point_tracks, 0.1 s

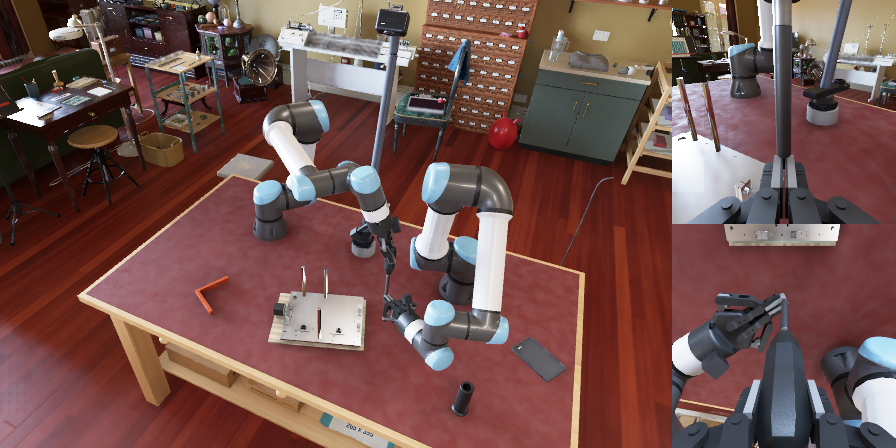R 168 89 1391, 32 77 55, 9 -60 79, 32. L 177 253 1491, -42 -45 79, 91 -24 35, 1. Camera 1252, 2 -79 -61
0: (379.0, 221.6, 1.325)
1: (389.5, 257.4, 1.370)
2: (389.5, 246.4, 1.411)
10: (408.4, 322.3, 1.397)
11: (391.3, 298.8, 1.495)
12: (385.7, 300.7, 1.488)

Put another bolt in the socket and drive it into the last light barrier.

0: (379.0, 222.4, 1.327)
1: (389.5, 257.1, 1.376)
2: (389.4, 248.1, 1.409)
10: (408.4, 323.3, 1.399)
11: (391.0, 299.5, 1.497)
12: (385.8, 301.4, 1.490)
